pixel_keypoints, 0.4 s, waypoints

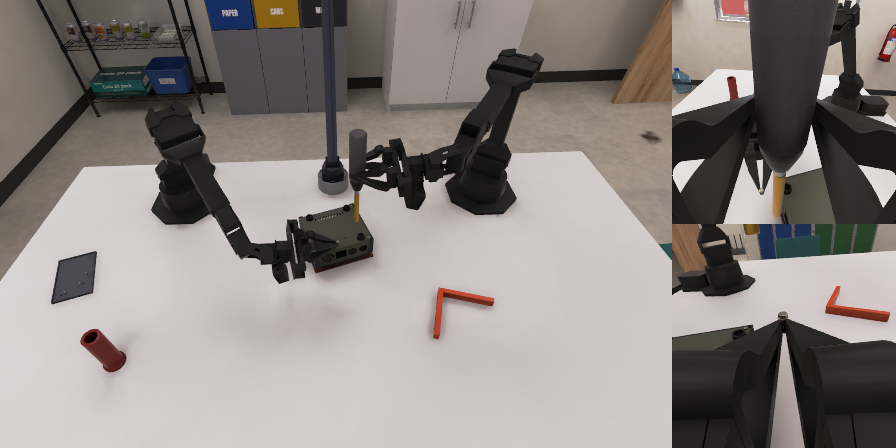R -6 50 893, 97 -4 25, 20 72 -66, 2. L 41 -107 774, -99 12 8, -3 -71 70, 35. Camera 810, -2 -70 -71

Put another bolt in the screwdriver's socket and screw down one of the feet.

R465536495514523490516530495 L579420488520424482522445490
